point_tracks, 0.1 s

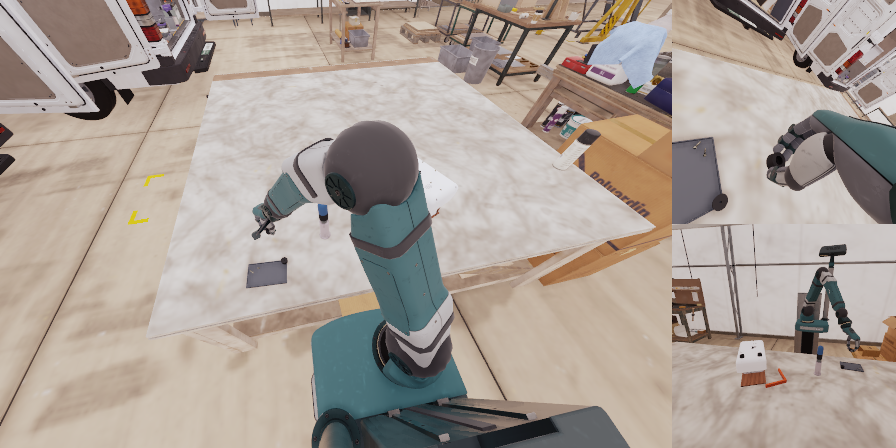R -228 15 761, 0 60 80, -70 -58 43, 18, tips 15 28 125, 24 62 125, 7 61 125. Base. Camera 800, 0 -59 -80
0: (258.2, 204.1, 0.664)
1: (271.1, 230.9, 0.753)
2: (264.7, 224.3, 0.769)
3: (0.015, 0.028, 0.125)
4: (0.024, 0.062, 0.125)
5: (0.007, 0.061, 0.125)
base: (0.000, 0.000, 0.000)

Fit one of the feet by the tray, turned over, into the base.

0: (269.8, 189.9, 0.663)
1: (279.8, 217.3, 0.754)
2: (276.3, 213.1, 0.765)
3: (0.016, 0.034, 0.123)
4: (0.024, 0.059, 0.124)
5: (0.007, 0.058, 0.124)
